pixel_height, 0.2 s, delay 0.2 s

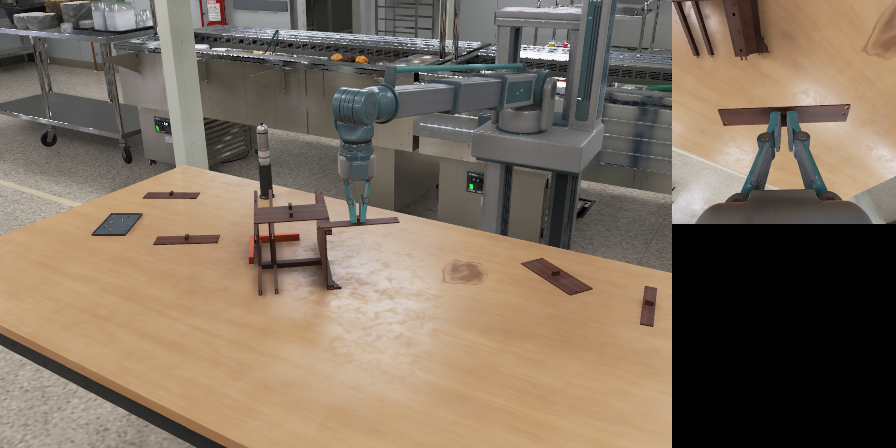R 31 546 1292, 1 100 0, 99 -1 11, 7. Base. Camera 763, -1 40 92, 100 3 0

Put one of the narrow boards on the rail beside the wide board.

R356213217500500500493 B498406499
